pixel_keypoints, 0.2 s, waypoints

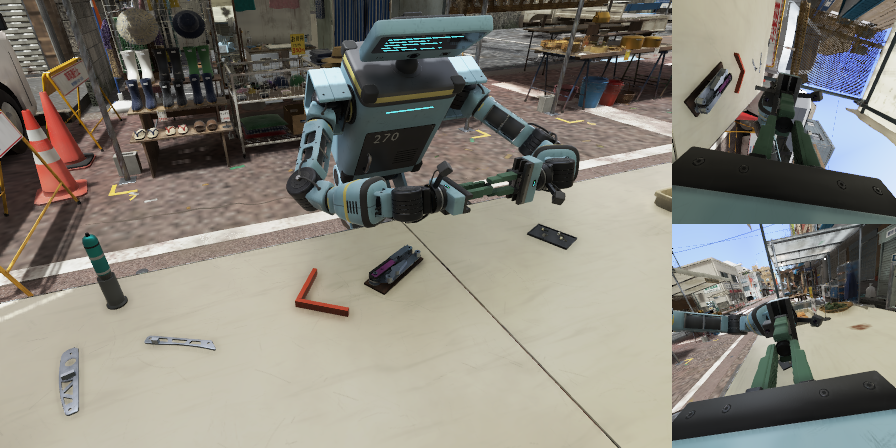R 359 -88 930, 94 -20 27, 33 49 -81, 18. L 382 -92 937, -95 19 -26, -3 -85 -52, 23. Base. Camera 1413, -3 -85 -52

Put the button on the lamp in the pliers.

R603458500641441497649449503 L693431500656427496651459504 B500500500
